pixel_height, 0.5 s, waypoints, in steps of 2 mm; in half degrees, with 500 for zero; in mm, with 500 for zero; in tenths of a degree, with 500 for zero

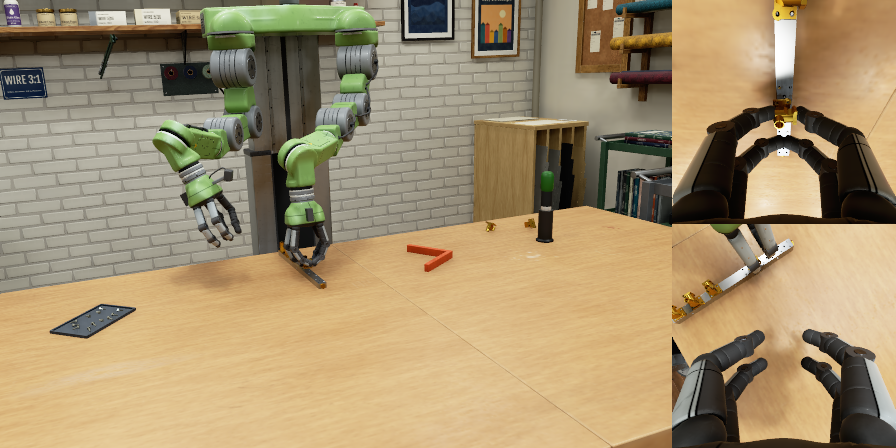R -276 357 1341, 42 91 -7, -16 0 -99, 41, tips 19 -29 146, 18 29 146, -18 28 147, -18 -29 147. L -85 439 1361, 6 99 -12, 92 -1 38, 17, tips 18 18 146, 18 -15 146, -18 -5 142, -18 6 142. Base. Camera 1242, -1 25 97, 100 5 0

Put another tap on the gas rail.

R226234442500500500501t500499500i500500500m500500500r500499500 L308264395502502494485t500483493i500523490m500512494r500489494 B500500500
